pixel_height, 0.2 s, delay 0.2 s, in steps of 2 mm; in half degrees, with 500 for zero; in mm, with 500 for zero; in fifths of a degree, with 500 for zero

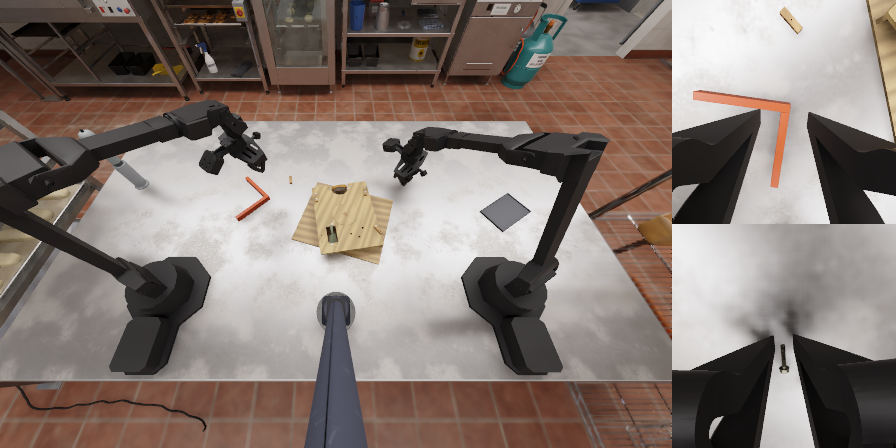R 252 640 549, 0 100 1, -67 0 -74, 12. L -239 506 491, 11 98 13, 77 0 -64, 30. Head 0 60. Camera 1412, 0 87 50, 100 0 0

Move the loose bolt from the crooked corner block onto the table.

R403182386499500500488 L257167453
